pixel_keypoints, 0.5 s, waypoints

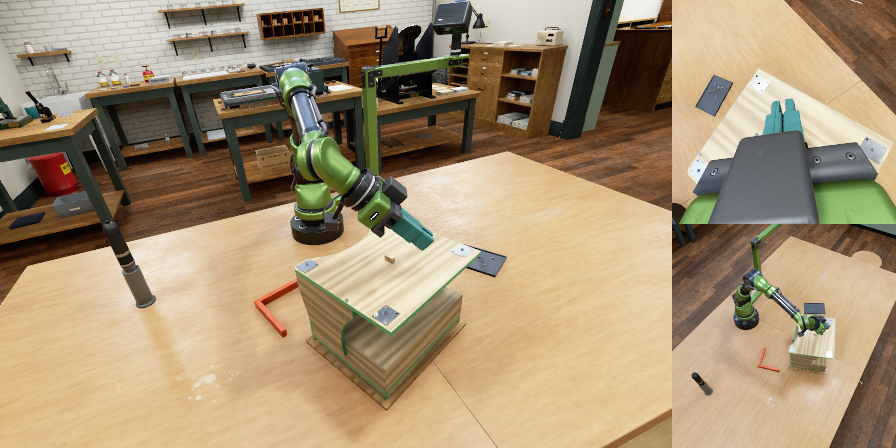R 147 24 594, 79 57 25, -10 51 -85, 6. Camera 1350, -9 -86 -50

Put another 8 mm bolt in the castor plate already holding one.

R490529413562579370561591375
